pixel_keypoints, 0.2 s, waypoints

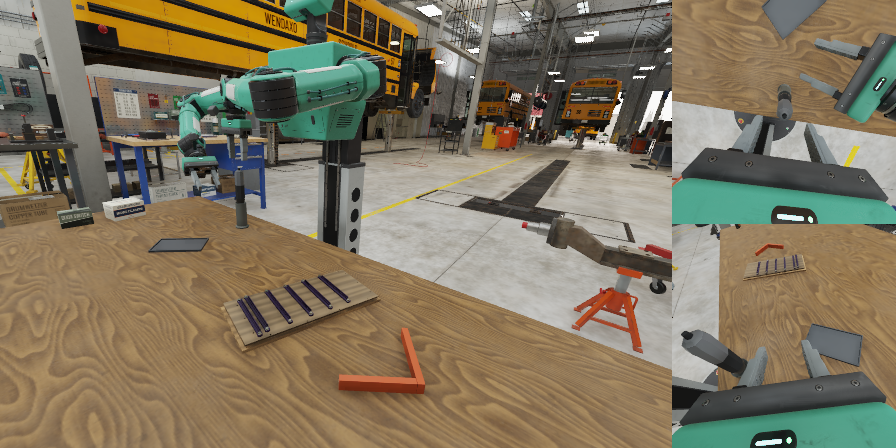R -436 -133 1027, 49 77 -42, -79 17 -59, 51. L -340 -236 1041, -5 94 32, -77 -24 59, 62. Base. Camera 1155, 4 -94 -33

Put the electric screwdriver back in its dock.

R363405500 L399332493394385493409388493 B500500500
